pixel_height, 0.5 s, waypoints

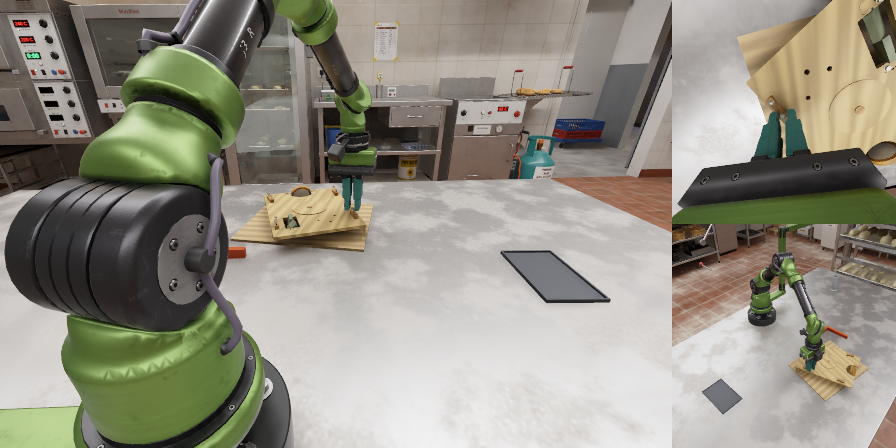R 34 256 649, 1 100 0, -98 0 22, 11. Camera 314, -1 43 90, 100 1 0

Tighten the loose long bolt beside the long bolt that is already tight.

R350203058499412500500
